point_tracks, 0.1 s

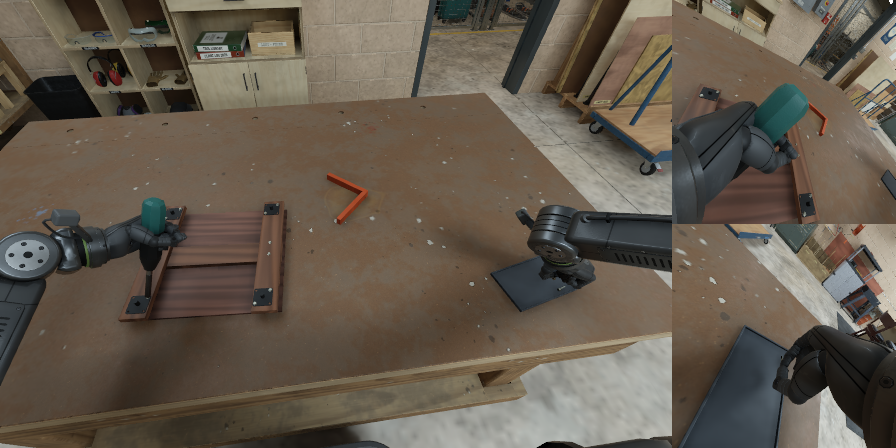R 445 112 628, 0 66 75, 99 -8 7, 0, tips 15 34 90, 16 45 91, 6 37 56, -9 35 50, -18 34 45. L -272 20 545, 93 20 30, 14 55 -82, 0, tips 10 -38 96, 18 -24 95, 6 -33 65, -8 -32 64, -19 -31 62. Base. Camera 583, 0 -65 -76
0: (586.4, 242.0, 0.537)
1: (545.5, 277.7, 0.627)
2: (554.7, 276.8, 0.628)
3: (0.015, 0.034, 0.090)
4: (0.016, 0.045, 0.091)
5: (0.006, 0.037, 0.056)
6: (-0.009, 0.035, 0.050)
7: (-0.018, 0.034, 0.045)
10: (106.5, 220.4, 0.510)
11: (182.2, 237.5, 0.537)
12: (185.2, 231.0, 0.554)
13: (0.010, -0.038, 0.096)
14: (0.018, -0.024, 0.095)
15: (0.006, -0.033, 0.065)
16: (-0.008, -0.032, 0.064)
17: (-0.019, -0.031, 0.062)
base: (0.000, 0.000, 0.000)

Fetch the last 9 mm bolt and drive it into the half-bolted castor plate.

0: (584.1, 243.2, 0.535)
1: (543.9, 279.7, 0.623)
2: (552.1, 277.4, 0.627)
3: (0.015, 0.036, 0.088)
4: (0.016, 0.043, 0.090)
10: (138.9, 205.8, 0.519)
11: (209.3, 231.0, 0.548)
12: (211.6, 226.2, 0.565)
13: (0.017, -0.055, 0.089)
14: (0.023, -0.004, 0.076)
15: (0.006, -0.034, 0.059)
16: (-0.009, -0.034, 0.055)
17: (-0.018, -0.033, 0.050)
